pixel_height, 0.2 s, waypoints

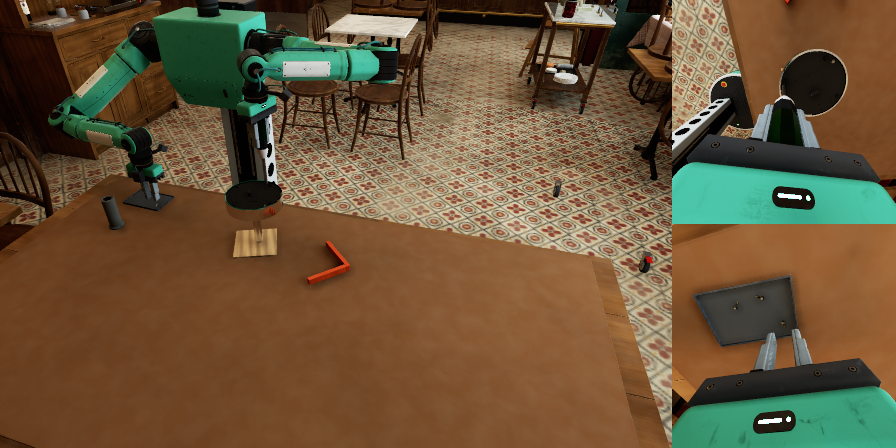R -633 815 1291, 0 100 0, 94 0 -33, 24. L -213 543 1154, 0 100 1, -52 1 -85, 33. Base. Camera 864, 0 59 81, 100 0 0

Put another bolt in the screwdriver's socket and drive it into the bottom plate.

R151195049 L260141316500500500468 B500500500
